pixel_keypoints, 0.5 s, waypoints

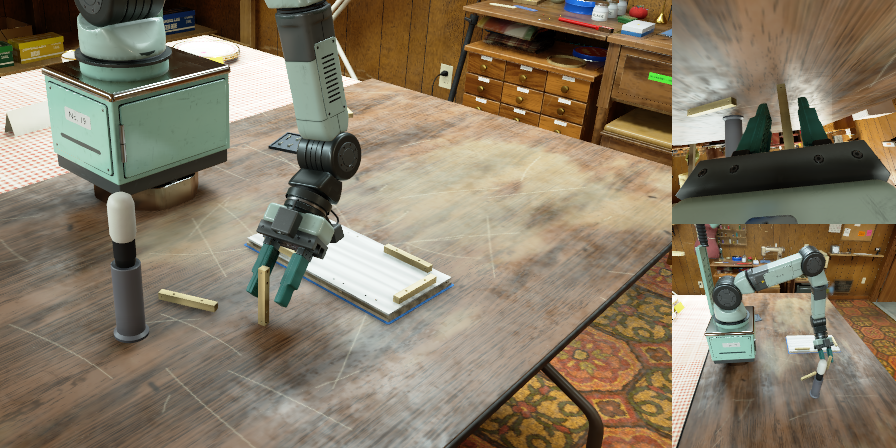R -95 97 1133, -38 90 -23, 87 26 -42, 36. Camera 655, 5 -89 -46

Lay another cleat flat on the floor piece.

R456484505414593497450606505
